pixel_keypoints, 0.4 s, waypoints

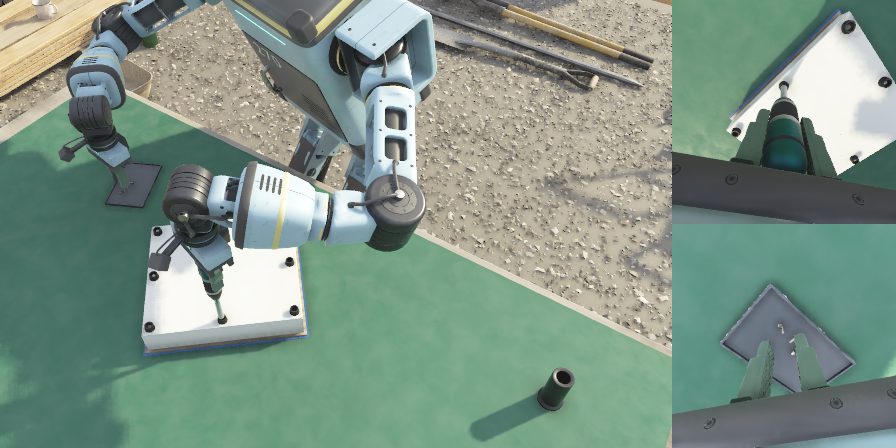R -520 -108 1431, 2 63 77, -75 -50 43, 24. L -220 92 1042, -1 65 76, -65 -58 48, 31. Base. Camera 1819, 0 -65 -76

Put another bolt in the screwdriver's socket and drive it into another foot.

R269377500 L364510502371570494378580508 B500500500
